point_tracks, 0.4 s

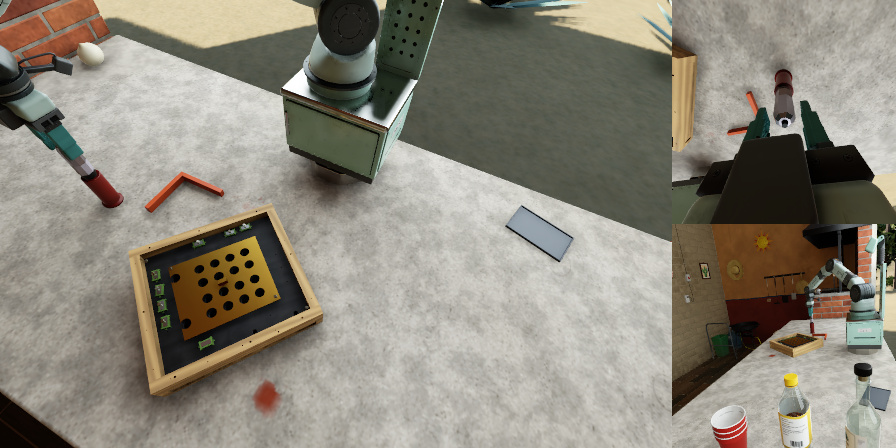R -550 -156 611, -7 54 84, -89 -42 20, 46. Camera 644, 6 -54 -84
0: (13.0, 91.7, 0.510)
1: (73.7, 151.6, 0.604)
2: (50.5, 139.6, 0.617)

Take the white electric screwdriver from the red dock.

0: (34.0, 113.9, 0.549)
1: (87.7, 166.4, 0.643)
2: (66.2, 155.9, 0.655)
